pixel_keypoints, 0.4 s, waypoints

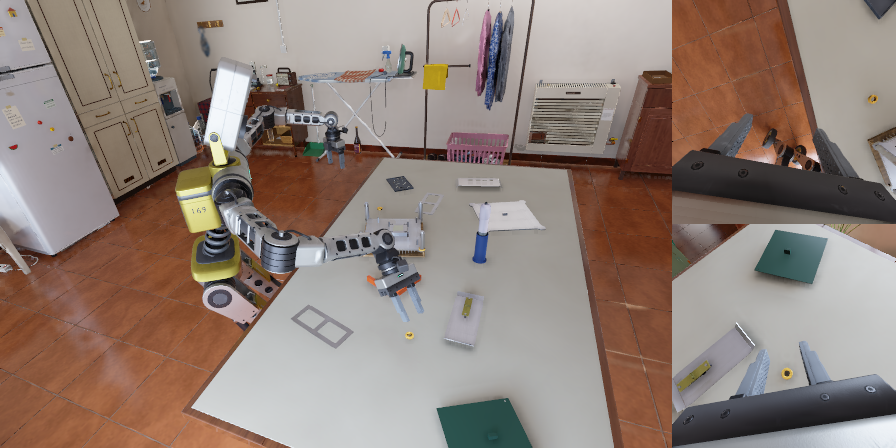R 204 238 1035, 40 91 -7, -83 33 -45, 42. L 1 -285 1814, 11 85 52, 59 37 -72, 84. Base. Camera 873, -9 -85 -52

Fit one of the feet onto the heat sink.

R566608496596662483579679485 L496372500 B500500500
